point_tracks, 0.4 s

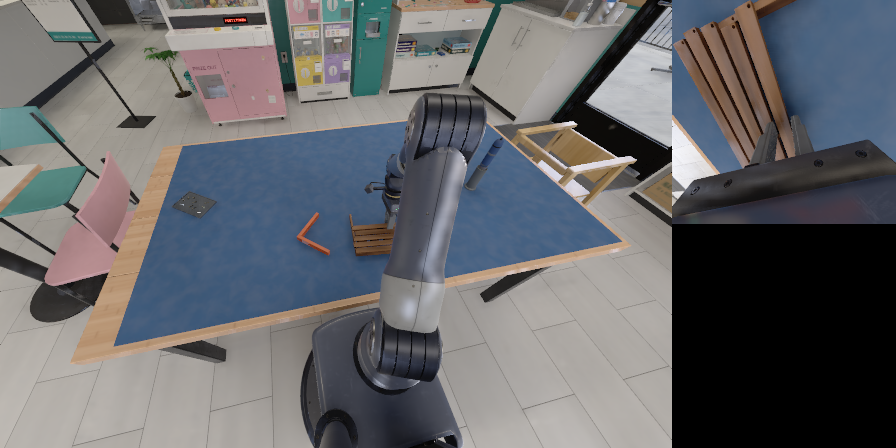R 193 -4 818, 1 75 66, -10 -65 75, 23. Base. Camera 687, 0 -60 -80
0: (393.2, 194.3, 0.740)
1: (389.5, 225.7, 0.802)
2: (386.3, 218.1, 0.834)
base: (0.000, 0.000, 0.000)

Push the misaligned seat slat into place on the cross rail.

0: (401.4, 189.1, 0.718)
1: (394.6, 221.2, 0.783)
2: (393.2, 214.3, 0.812)
